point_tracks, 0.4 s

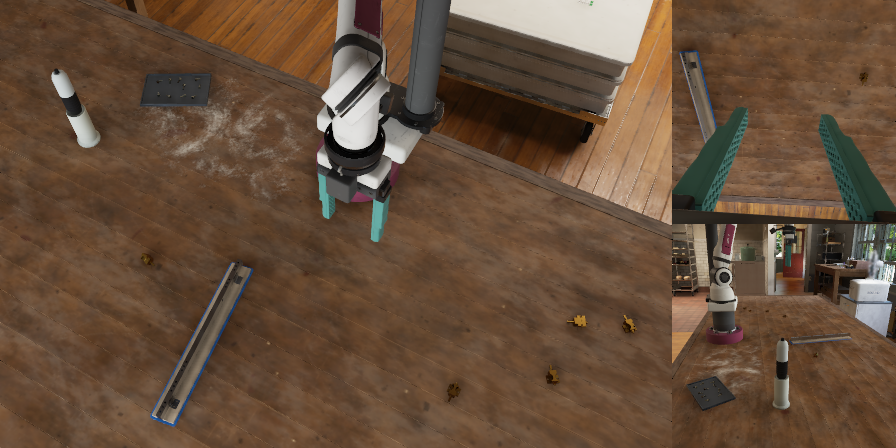R 23 -5 898, 1 55 84, 86 42 -28, 63. Camera 1848, -1 -55 -84
0: (353.2, 163.6, 0.798)
1: (325.3, 206.5, 0.910)
2: (379.1, 232.3, 0.886)

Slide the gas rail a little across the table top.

0: (326.2, 185.7, 0.828)
1: (316.6, 223.6, 0.941)
2: (338.6, 249.4, 0.918)
